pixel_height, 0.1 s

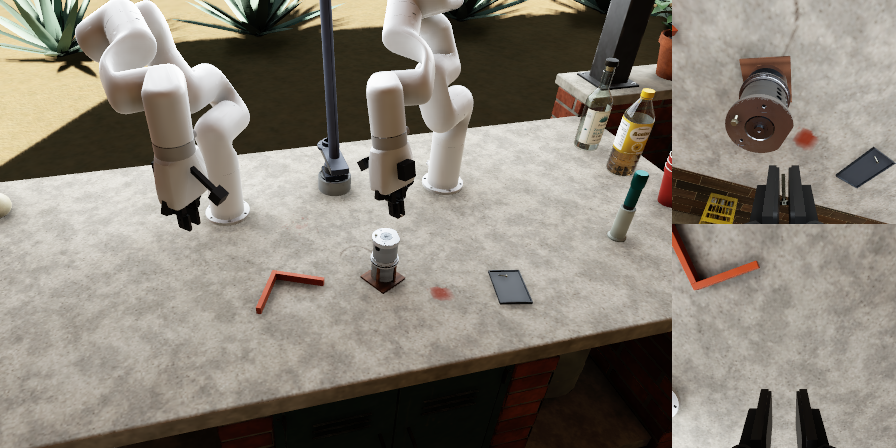R -297 660 891, 0 100 0, -50 0 -87, 17. L 140 717 1011, 15 98 -15, 78 -2 63, 6. Camera 930, 0 61 80, 100 0 0

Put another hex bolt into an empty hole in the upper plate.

R187215270 L386205210494517495494
